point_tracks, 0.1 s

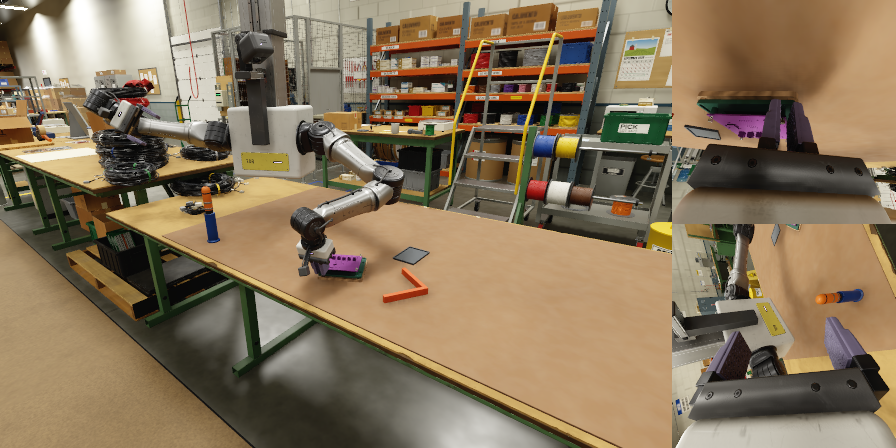R -637 -322 1239, 88 47 11, -47 88 0, 92. L -43 130 1089, 19 76 62, -90 -13 43, 12. Base. Camera 537, -2 -94 -35
0: (113.5, 110.3, 1.225)
1: (154.8, 113.4, 1.239)
2: (139.2, 142.7, 1.239)
10: (311.4, 237.1, 1.014)
11: (315.9, 265.7, 1.096)
12: (325.3, 267.6, 1.083)
base: (0.000, 0.000, 0.000)

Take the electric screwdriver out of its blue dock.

0: (113.6, 110.3, 1.225)
1: (154.8, 113.4, 1.239)
2: (139.3, 142.6, 1.239)
10: (311.1, 230.7, 1.009)
11: (315.7, 260.0, 1.091)
12: (325.1, 261.8, 1.077)
